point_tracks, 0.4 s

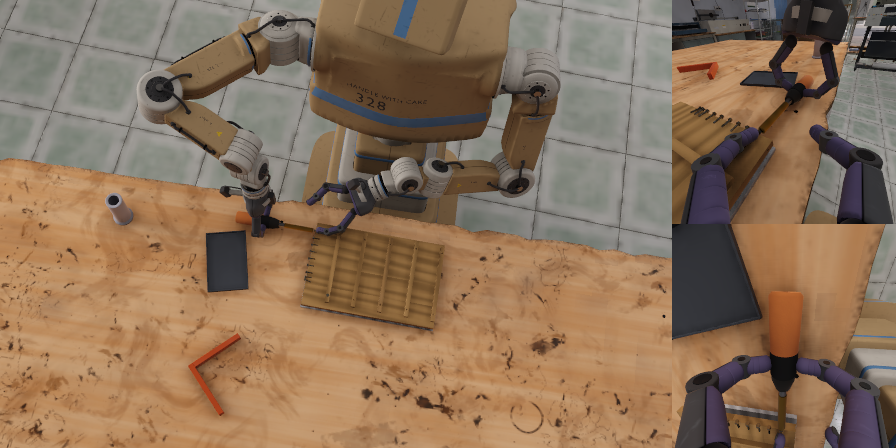R -171 -4 1854, 7 51 86, 21 -85 49, 23, tips 0 -20 130, 0 20 130. L -45 -21 1842, -90 39 21, -31 -89 35, 59, tips 0 38 146, 0 -38 146. Base. Camera 1742, 2 -37 -93
0: (256.6, 194.7, 1.751)
1: (262.1, 229.2, 1.844)
2: (266.6, 213.9, 1.865)
3: (0.000, -0.020, 0.130)
4: (0.000, 0.020, 0.130)
10: (361.2, 194.4, 1.817)
11: (311.2, 199.9, 1.856)
12: (321.0, 229.0, 1.829)
13: (0.000, 0.038, 0.146)
14: (0.000, -0.038, 0.146)
base: (0.000, 0.000, 0.000)

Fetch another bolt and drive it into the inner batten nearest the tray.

0: (256.5, 194.7, 1.751)
1: (262.8, 226.5, 1.847)
2: (265.8, 216.4, 1.861)
3: (0.000, -0.008, 0.123)
4: (0.000, 0.000, 0.117)
10: (361.4, 194.9, 1.821)
11: (311.5, 200.3, 1.860)
12: (321.3, 229.5, 1.832)
13: (0.000, 0.037, 0.146)
